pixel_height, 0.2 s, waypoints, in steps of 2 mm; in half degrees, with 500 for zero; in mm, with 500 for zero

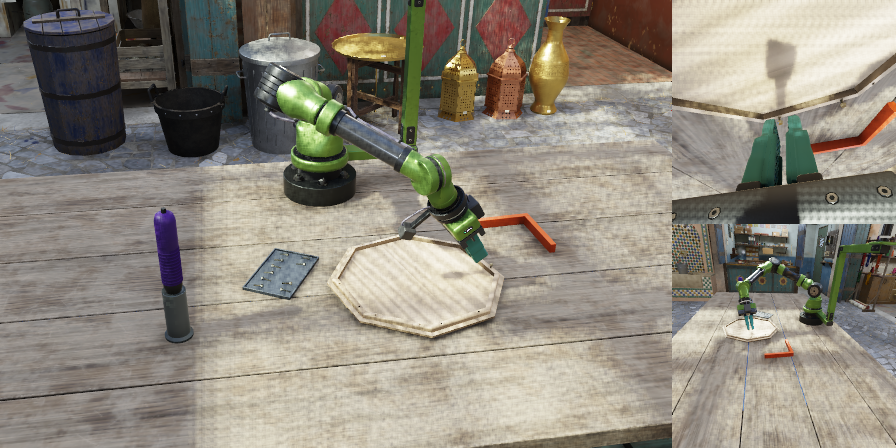R 266 704 1128, 48 84 25, -36 -7 93, 11. Camera 1527, 0 50 87, 100 -1 0

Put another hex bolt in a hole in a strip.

R456247416498506516505
